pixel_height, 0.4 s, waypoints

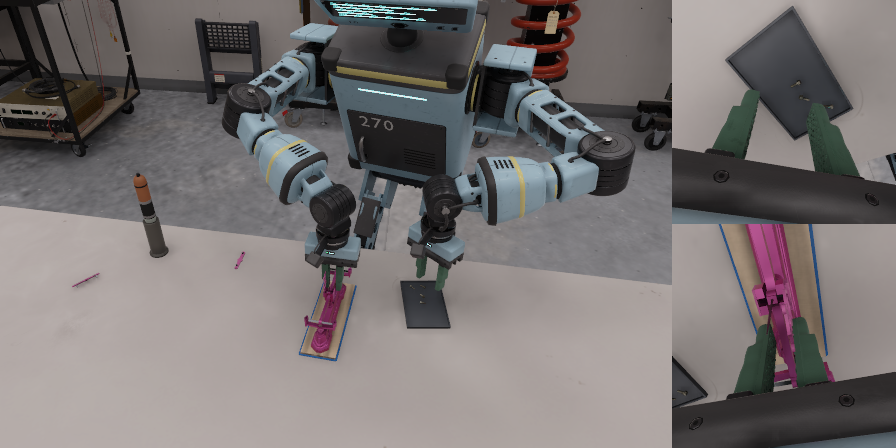R -8 787 835, 0 100 -1, -98 0 20, 16. L 203 759 821, 0 100 0, -67 0 75, 42. Base. Camera 861, 0 60 80, 100 0 0

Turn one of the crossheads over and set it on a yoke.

R330263126 B500500500
